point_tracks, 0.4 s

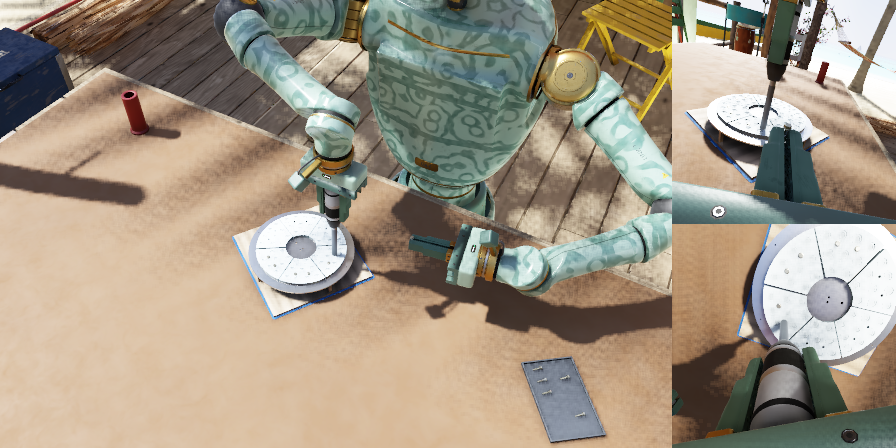R -4 -26 1103, 1 67 74, -87 -37 34, 33. L 152 36 1113, -93 -23 30, 37 -70 61, 2. Base. Camera 976, 0 -66 -75
0: (332.5, 161.3, 1.015)
1: (345.3, 214.3, 1.095)
2: (321.1, 204.2, 1.112)
10: (478.5, 258.0, 1.077)
11: (416.8, 237.9, 1.120)
12: (413.4, 246.4, 1.106)
base: (0.000, 0.000, 0.000)

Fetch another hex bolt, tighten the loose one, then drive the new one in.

0: (332.4, 162.9, 1.017)
1: (342.8, 214.5, 1.099)
2: (323.2, 206.3, 1.114)
10: (478.3, 258.2, 1.077)
11: (416.9, 237.6, 1.121)
12: (413.0, 247.2, 1.105)
